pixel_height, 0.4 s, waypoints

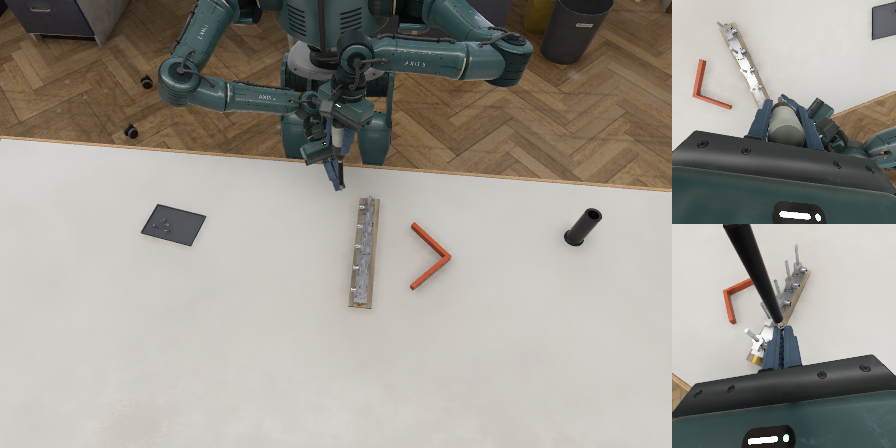R -20 914 664, 34 57 -75, -91 0 -42, 3. L -18 743 649, -17 97 -20, -75 0 67, 32. Base. Camera 1035, -3 86 52, 100 3 0

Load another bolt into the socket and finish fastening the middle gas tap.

R338184121500500500498 L337146283500500500468
